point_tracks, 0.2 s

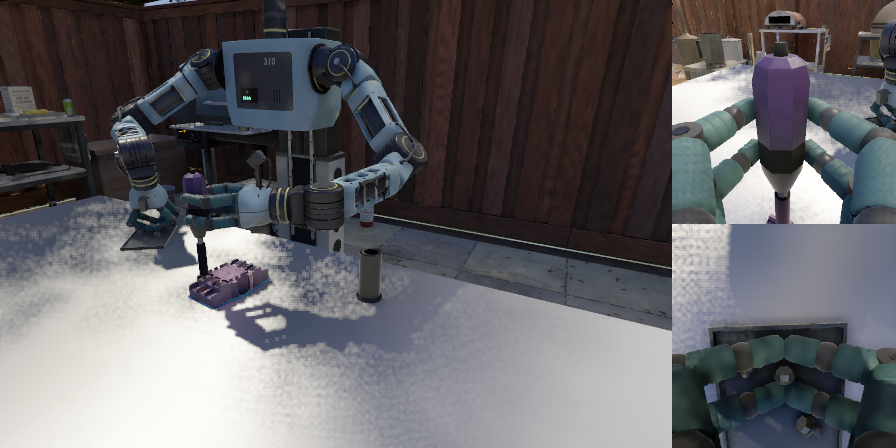R -465 16 1036, -4 82 57, 99 -4 13, 0, tips 19 -6 108, 19 6 108, -19 7 108, -19 -6 108. L -238 -33 684, -99 -1 11, 10 -33 94, 27, tips 19 20 130, 19 -23 131, -19 -23 131, -19 20 130. Base. Camera 375, 1 -94 -34
0: (145.7, 189.1, 0.967)
1: (152.3, 229.2, 1.034)
2: (160.4, 228.9, 1.037)
3: (0.019, -0.006, 0.108)
4: (0.019, 0.006, 0.108)
5: (-0.019, 0.007, 0.108)
6: (-0.019, -0.006, 0.108)
10: (264.5, 204.3, 0.671)
11: (202.0, 200.3, 0.706)
12: (190.3, 208.0, 0.662)
13: (0.019, 0.020, 0.130)
14: (0.019, -0.023, 0.131)
15: (-0.019, -0.023, 0.131)
16: (-0.019, 0.020, 0.130)
base: (0.000, 0.000, 0.000)

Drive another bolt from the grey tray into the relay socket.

0: (145.8, 189.5, 0.967)
1: (152.4, 229.5, 1.035)
2: (160.5, 229.2, 1.038)
3: (0.019, -0.004, 0.107)
4: (0.019, 0.004, 0.106)
5: (-0.019, 0.004, 0.107)
6: (-0.019, -0.003, 0.107)
10: (264.9, 205.8, 0.672)
11: (200.8, 202.8, 0.700)
12: (192.8, 208.1, 0.670)
13: (0.019, -0.005, 0.118)
14: (0.020, 0.017, 0.108)
15: (-0.018, 0.016, 0.110)
16: (-0.018, -0.016, 0.110)
